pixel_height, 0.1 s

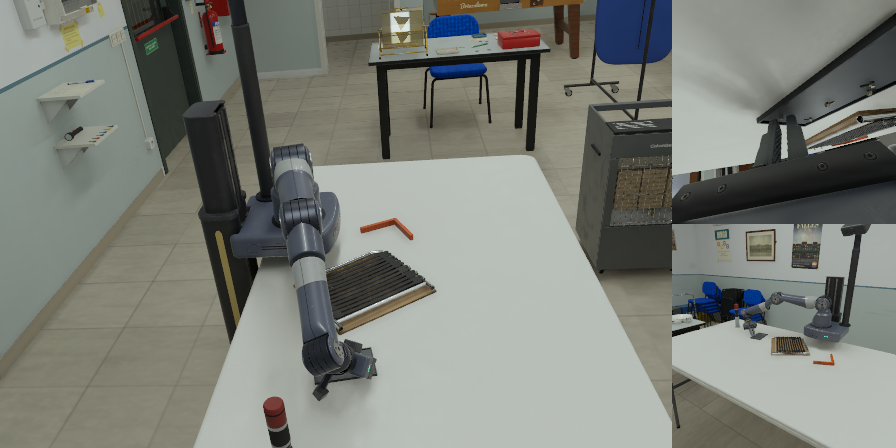R -28 964 1065, 35 71 61, -86 0 50, 10. Base. Camera 986, -5 48 88, 100 10 0

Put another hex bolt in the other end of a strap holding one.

R363365021 B500500500
